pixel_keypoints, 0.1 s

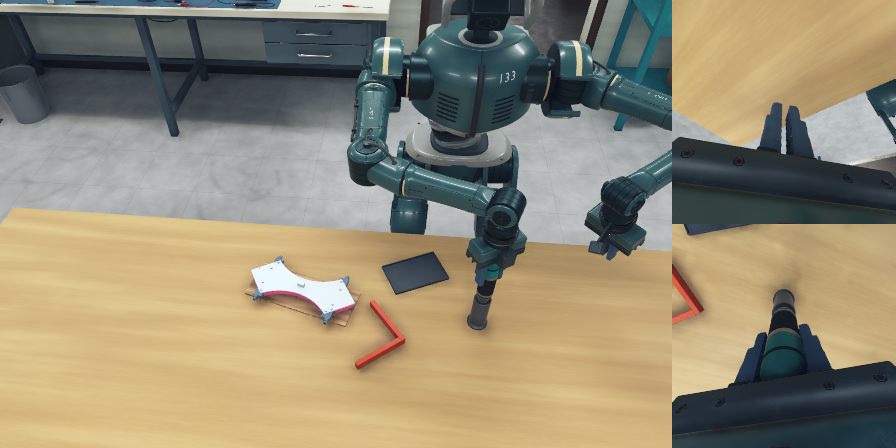R 331 113 1196, 4 69 72, 92 -31 25, 36. L 608 62 1235, 25 56 79, -55 -59 59, 7. Base. Camera 1123, -4 -70 -72

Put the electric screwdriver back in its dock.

R660519499641580499661569498 L777495500763533502775547498 B500500500
